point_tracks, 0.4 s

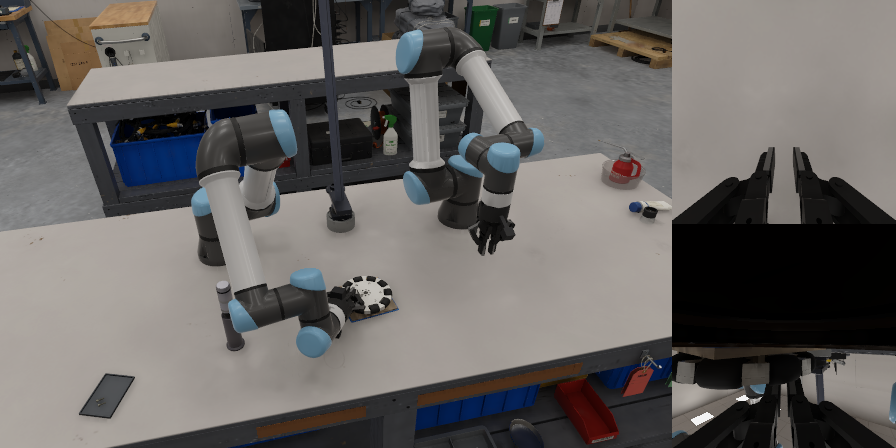R 36 194 1343, 32 -27 91, -95 -14 29, 6. L 420 62 1328, 3 83 56, -98 14 -15, 20. Camera 958, -4 -83 -56
0: (334.1, 310.6, 1.234)
1: (352.3, 292.9, 1.339)
2: (343.3, 291.2, 1.347)
10: (493.1, 208.9, 1.261)
11: (479.6, 246.5, 1.325)
12: (493.0, 244.4, 1.331)

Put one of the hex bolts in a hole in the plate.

0: (334.1, 310.9, 1.235)
1: (353.5, 293.4, 1.339)
2: (342.2, 291.2, 1.349)
10: (493.1, 208.9, 1.261)
11: (479.6, 246.4, 1.325)
12: (493.0, 244.4, 1.331)
